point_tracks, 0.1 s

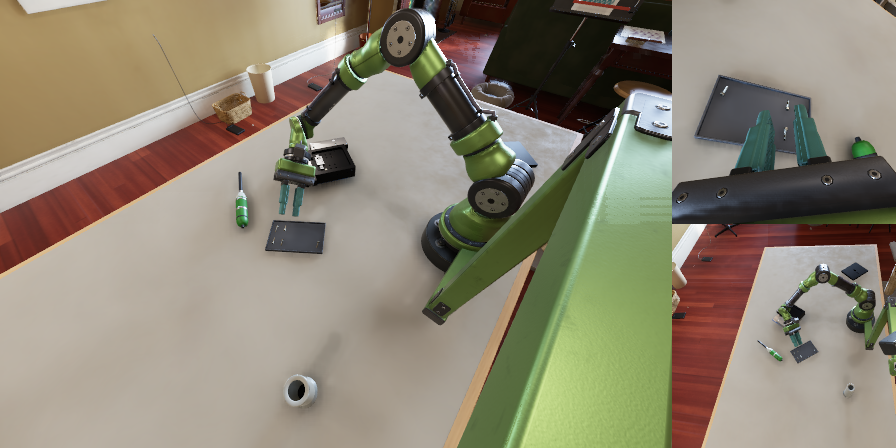R -120 -34 611, -14 99 -4, -90 -14 -42, 24. Camera 537, 0 -59 -81
0: (295.0, 163.9, 0.615)
1: (296.5, 211.2, 0.620)
2: (279.6, 208.4, 0.602)

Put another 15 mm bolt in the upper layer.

0: (292.8, 168.9, 0.617)
1: (294.1, 215.9, 0.612)
2: (276.6, 213.0, 0.600)
